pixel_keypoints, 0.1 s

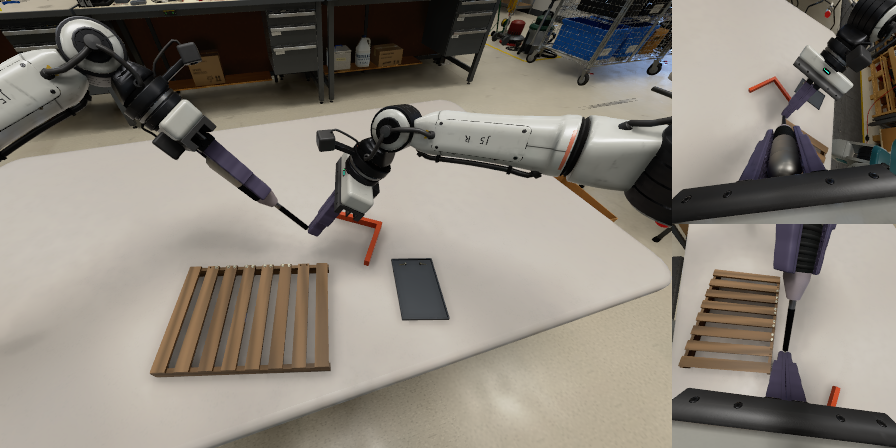R -42 9 560, -51 57 65, 2 -74 67, 0. L -140 -63 481, 59 55 59, 57 24 -79, 36. Base. Head 1 48. Camera 542, 0 -67 -74

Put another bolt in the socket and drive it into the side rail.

R509448500 L361371498423451506419439492 B500500500
